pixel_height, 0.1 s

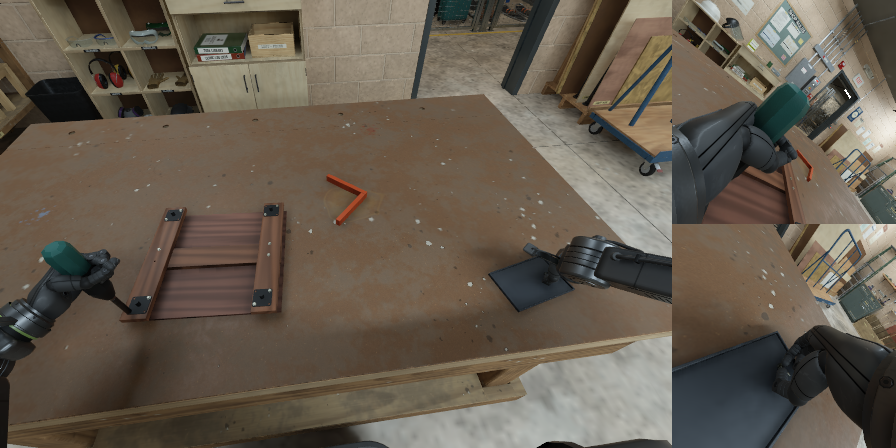R 470 589 354, 0 100 0, 70 0 71, 0, tips 15 31 90, 16 47 90, 5 37 59, -8 34 52, -18 34 47. L -354 405 277, 93 2 38, 37 5 -93, 0, tips 12 -37 97, 18 -23 95, 6 -33 65, -8 -32 64, -19 -31 62. Base. Camera 588, 0 75 66, 100 0 0

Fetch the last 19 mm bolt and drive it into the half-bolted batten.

R545276000500505500500t500500500i500501500m500500500r500500500l500500500 L116260180500500498500t512481492i504518483m500499494r500498491l501498488 B500500500
